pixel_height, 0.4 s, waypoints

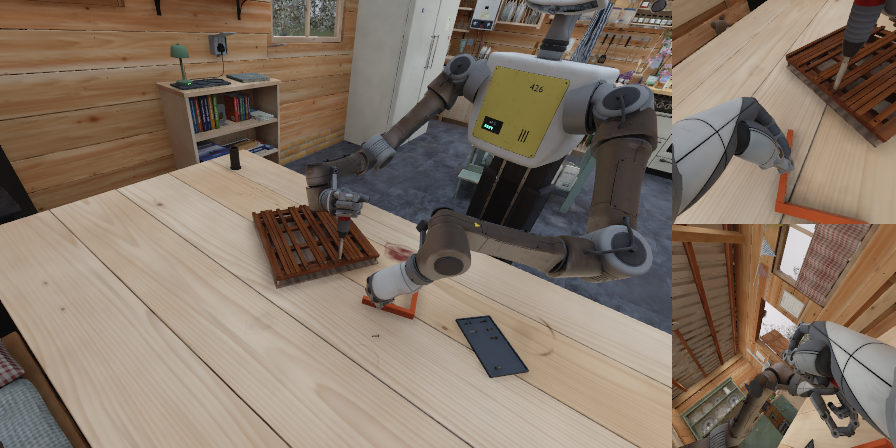R 120 363 622, 87 -22 -43, -48 -36 -80, 0, tips 25 82 121, 25 85 102, 5 45 77, -12 38 71. L 168 551 511, 18 89 41, 95 -27 17, 0, tips 19 -46 123, 20 -55 123, 7 -47 77, -11 -44 68. Base. Camera 605, 5 57 82, 100 -9 0

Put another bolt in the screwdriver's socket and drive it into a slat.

R371203237501501501501t504515488i500494499m500501497r500502495 L383292053500500500501t501498499i500502499m500500500r500500500 B500500500
